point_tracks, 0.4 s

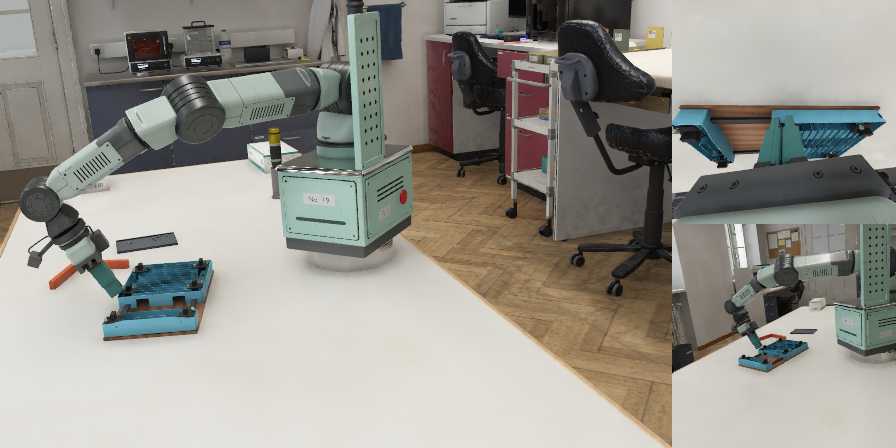R -442 127 1487, 48 78 39, -32 -26 91, 6. Camera 1347, -6 -95 -30
0: (75.6, 240.3, 1.440)
1: (113.3, 289.2, 1.476)
2: (112.7, 284.7, 1.499)

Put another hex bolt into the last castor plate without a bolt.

0: (75.8, 241.4, 1.441)
1: (113.4, 289.7, 1.479)
2: (112.9, 286.2, 1.497)
